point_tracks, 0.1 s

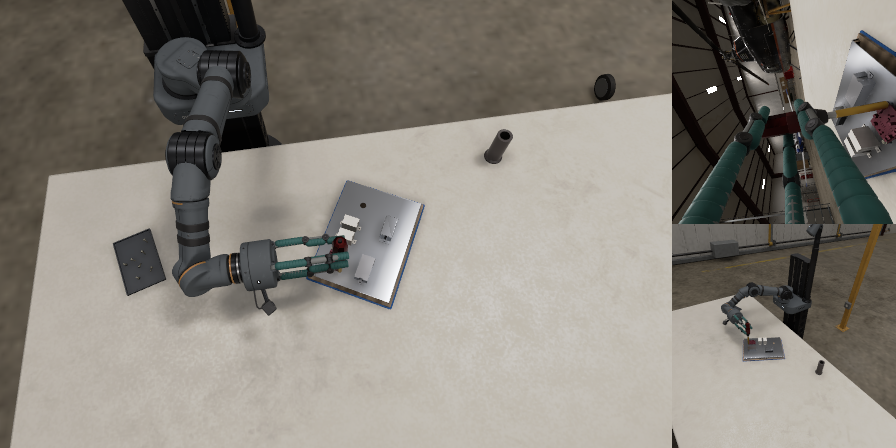R 10 61 881, 99 -14 5, 8 80 60, 45. Base. Camera 1002, -2 -40 -92
0: (281.8, 260.7, 0.874)
1: (338.5, 240.2, 0.861)
2: (340.8, 264.1, 0.900)
base: (0.000, 0.000, 0.000)

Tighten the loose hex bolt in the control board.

0: (279.8, 258.4, 0.862)
1: (337.7, 241.0, 0.853)
2: (339.6, 259.7, 0.883)
